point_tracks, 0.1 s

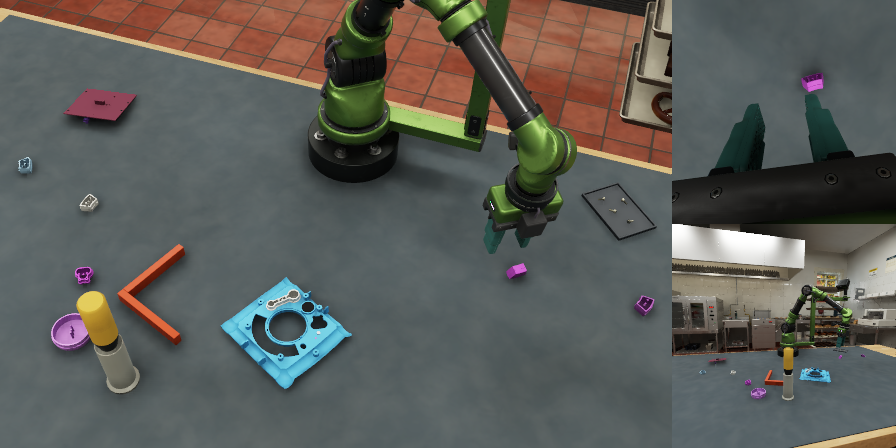R 260 23 1149, -4 53 84, 97 -18 16, 41. Camera 993, 0 -65 -76
0: (525.9, 193.5, 1.047)
1: (486.8, 241.9, 1.144)
2: (524.2, 234.6, 1.154)

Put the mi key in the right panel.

0: (539.8, 208.8, 1.076)
1: (500.3, 255.2, 1.172)
2: (535.6, 246.2, 1.184)
